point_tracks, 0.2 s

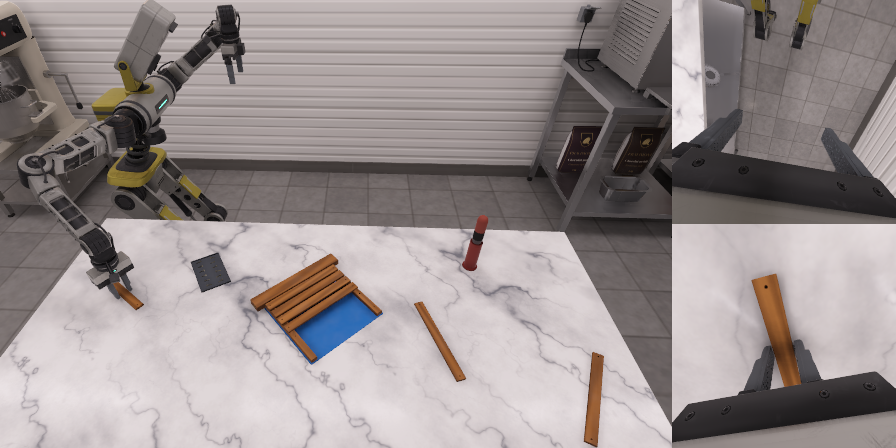R -667 209 1259, 1 76 66, -62 52 -59, 30. L -380 -570 1540, 1 76 65, 7 -65 75, 110. Base. Camera 987, -1 -76 -65
0: (106.7, 263.4, 1.180)
1: (128.7, 285.0, 1.274)
2: (114.0, 294.8, 1.244)
10: (229.8, 40.7, 1.462)
11: (239.6, 67.6, 1.589)
12: (231.0, 80.3, 1.491)
base: (0.000, 0.000, 0.000)

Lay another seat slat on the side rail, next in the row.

0: (106.7, 263.4, 1.180)
1: (127.7, 285.7, 1.272)
2: (115.0, 294.1, 1.247)
